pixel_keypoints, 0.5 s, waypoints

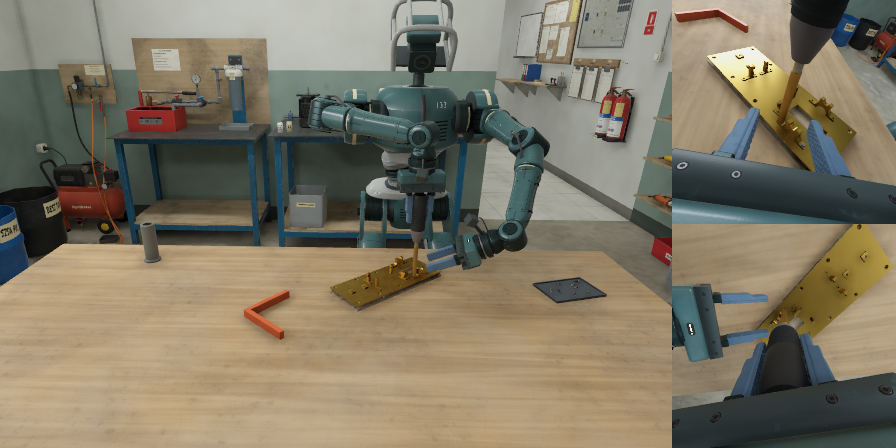R 209 -16 1127, 0 93 36, -100 2 -5, 37. L 251 99 1164, -88 33 33, 20 -36 91, 55. Base. Camera 1347, 0 -93 -37

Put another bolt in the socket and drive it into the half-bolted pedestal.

R584419499590488499572488500 L639533500 B500500500
